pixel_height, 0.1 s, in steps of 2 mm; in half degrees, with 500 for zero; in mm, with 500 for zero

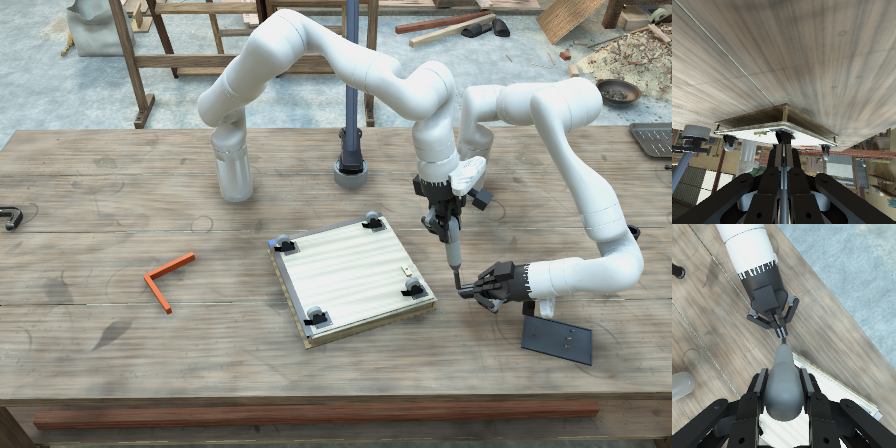R 223 768 803, 26 96 -1, -59 15 -79, 34. L 293 956 797, -75 58 31, -32 9 -94, 2. Camera 1812, 0 69 73, 100 0 0

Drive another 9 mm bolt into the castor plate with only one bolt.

R449225522500500500490 L469290428500500500498
